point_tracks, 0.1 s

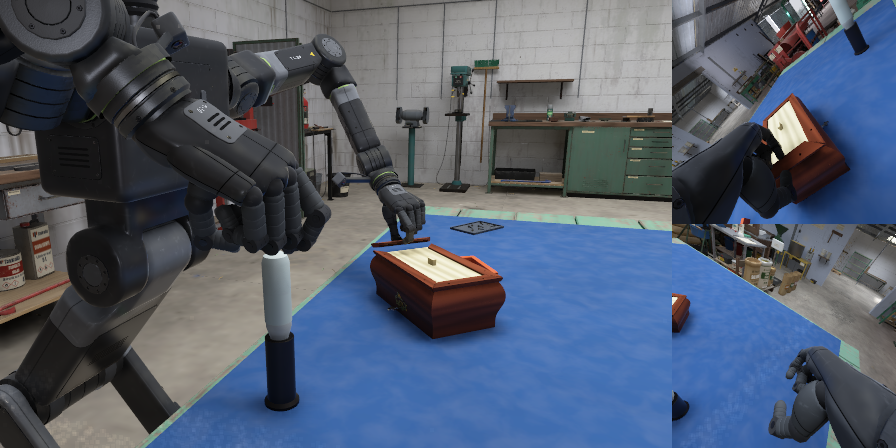R -63 27 424, 6 88 47, 98 3 -18, 20, tips 17 23 107, 17 72 107, 6 44 74, -10 40 66, -22 39 59. L 147 46 1078, 19 98 1, -32 5 95, 8, tips 17 -31 106, 18 -62 108, 7 -45 63, -10 -43 56, -22 -42 52. Base. Camera 401, -1 -97 -24
0: (238.8, 115.4, 0.367)
1: (237.8, 254.2, 0.428)
2: (283.3, 256.2, 0.420)
3: (0.017, 0.023, 0.107)
4: (0.017, 0.072, 0.107)
5: (0.006, 0.044, 0.074)
6: (-0.010, 0.040, 0.066)
7: (-0.022, 0.039, 0.059)
10: (393.0, 189.6, 1.077)
11: (400.8, 244.8, 1.091)
12: (406.6, 244.6, 1.065)
13: (0.017, -0.031, 0.106)
14: (0.018, -0.062, 0.108)
15: (0.007, -0.045, 0.063)
16: (-0.010, -0.043, 0.056)
17: (-0.022, -0.042, 0.052)
base: (0.000, 0.000, 0.000)

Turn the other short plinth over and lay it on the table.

0: (238.9, 115.4, 0.368)
1: (238.0, 254.1, 0.428)
2: (283.3, 256.0, 0.421)
4: (0.017, 0.071, 0.107)
5: (0.007, 0.044, 0.074)
6: (-0.010, 0.040, 0.065)
7: (-0.021, 0.039, 0.059)
10: (393.3, 189.9, 1.075)
11: (401.6, 245.2, 1.086)
12: (405.9, 245.1, 1.067)
13: (0.017, -0.033, 0.105)
14: (0.018, -0.057, 0.106)
15: (0.007, -0.044, 0.064)
17: (-0.021, -0.041, 0.052)
